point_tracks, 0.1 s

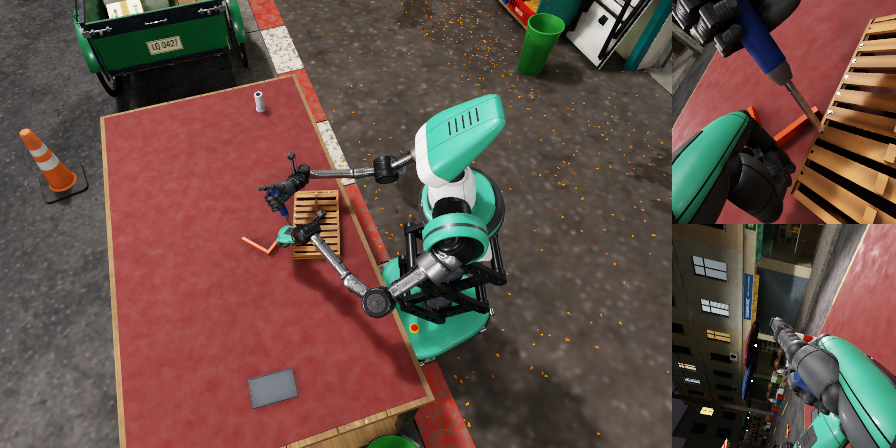R -211 -76 1679, 10 51 -85, -96 28 5, 0, tips 67 94 80, 22 44 82, 5 38 77, -12 36 71, -29 43 74. L -165 76 1787, 2 56 83, 83 46 -33, 0, tips 21 -44 80, 17 -47 124, 6 -43 74, -9 -40 66, -23 -39 60. Base. Camera 1579, -2 -56 -83
0: (275.7, 186.6, 1.781)
1: (278.3, 200.8, 1.678)
2: (272.9, 202.4, 1.679)
3: (0.067, 0.094, 0.080)
4: (0.022, 0.044, 0.082)
5: (0.005, 0.038, 0.077)
6: (-0.012, 0.036, 0.071)
7: (-0.029, 0.043, 0.074)
10: (288.2, 225.6, 1.688)
11: (293.5, 244.5, 1.784)
12: (289.3, 242.0, 1.791)
13: (0.021, -0.044, 0.080)
14: (0.017, -0.047, 0.124)
15: (0.006, -0.043, 0.074)
16: (-0.009, -0.040, 0.066)
17: (-0.023, -0.039, 0.060)
base: (0.000, 0.000, 0.000)

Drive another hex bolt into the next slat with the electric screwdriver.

0: (279.3, 181.6, 1.779)
1: (282.6, 196.4, 1.678)
2: (277.1, 197.9, 1.678)
3: (0.065, 0.096, 0.080)
4: (0.022, 0.045, 0.077)
5: (0.005, 0.040, 0.070)
6: (-0.012, 0.037, 0.066)
7: (-0.029, 0.044, 0.073)
10: (288.3, 225.7, 1.688)
11: (293.6, 244.5, 1.784)
12: (289.4, 242.0, 1.791)
13: (0.021, -0.045, 0.081)
14: (0.017, -0.049, 0.124)
